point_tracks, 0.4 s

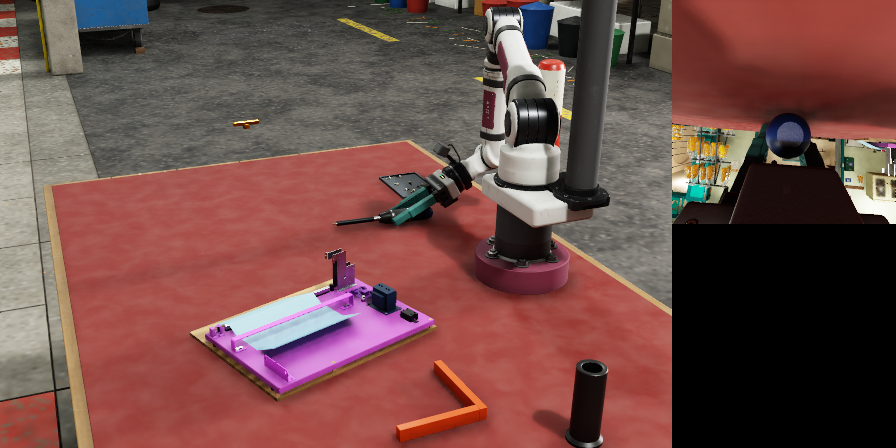R 127 -17 1804, -84 54 -4, 28 37 -89, 30. Camera 1456, -2 -92 -38
0: (442.2, 185.0, 1.808)
1: (390.9, 211.0, 1.826)
2: (398.9, 219.5, 1.782)

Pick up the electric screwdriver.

0: (442.4, 183.1, 1.806)
1: (393.4, 211.6, 1.810)
2: (396.5, 215.0, 1.793)
